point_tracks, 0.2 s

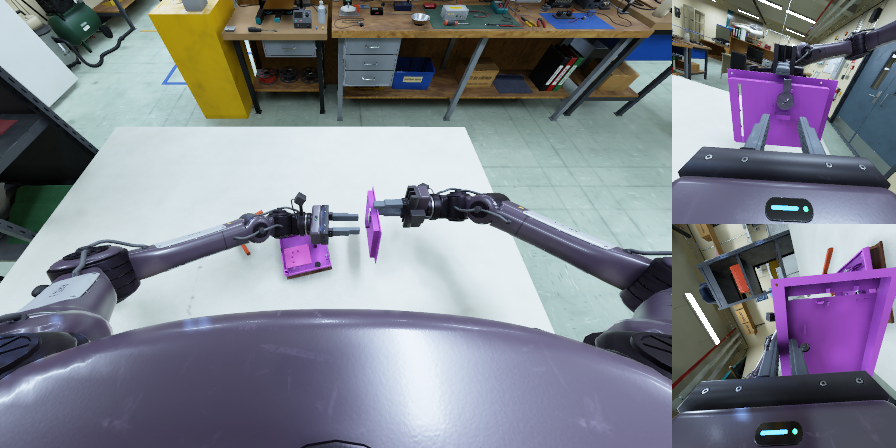R 109 -42 592, -100 2 3, 3 67 74, 14. L 53 0 626, 100 0 0, 0 73 -68, 40. Base. Head 0 60. Camera 752, 0 -50 -87
0: (422.2, 206.2, 0.589)
1: (377.0, 202.5, 0.580)
2: (375.7, 211.7, 0.605)
10: (310.9, 223.1, 0.625)
11: (354.5, 231.1, 0.605)
12: (353.2, 215.4, 0.646)
base: (0.000, 0.000, 0.000)
head: (0.000, 1.048)

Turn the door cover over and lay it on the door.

0: (420.4, 206.8, 0.591)
1: (375.4, 204.1, 0.584)
2: (374.5, 209.6, 0.599)
10: (310.8, 223.0, 0.625)
11: (354.5, 231.1, 0.606)
12: (353.1, 215.3, 0.647)
head: (0.000, 1.049)
